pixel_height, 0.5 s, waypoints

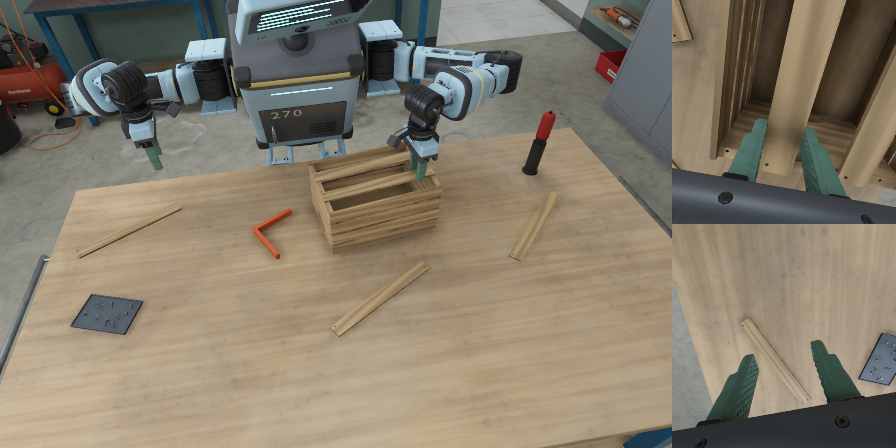R -483 664 875, -1 100 0, 29 1 -96, 52. L 184 761 901, 1 100 0, -30 0 96, 33. Base. Camera 931, -3 73 69, 100 4 0

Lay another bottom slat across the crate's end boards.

R156157267499500501500 L416171168501501499467
